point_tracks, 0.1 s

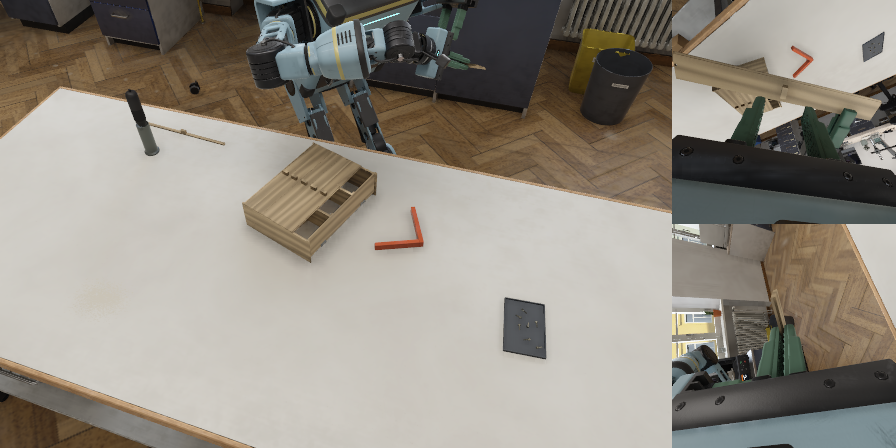R 316 -399 1294, 84 7 53, -24 94 25, 3. L 294 -502 1375, -24 94 25, 49 34 -81, 43. Base. Camera 1107, -2 -66 -75
0: (425.9, 50.6, 1.230)
1: (463.5, 57.8, 1.291)
2: (460.7, 67.4, 1.297)
10: (460.0, -14.7, 1.344)
11: (454.5, 33.7, 1.349)
12: (438.7, 32.6, 1.400)
base: (0.000, 0.000, 0.000)

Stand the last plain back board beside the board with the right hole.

0: (425.8, 50.8, 1.230)
1: (463.2, 58.6, 1.291)
2: (460.7, 66.8, 1.296)
10: (459.8, -14.6, 1.344)
11: (454.3, 33.8, 1.349)
12: (438.5, 32.7, 1.400)
base: (0.009, 0.020, -0.099)
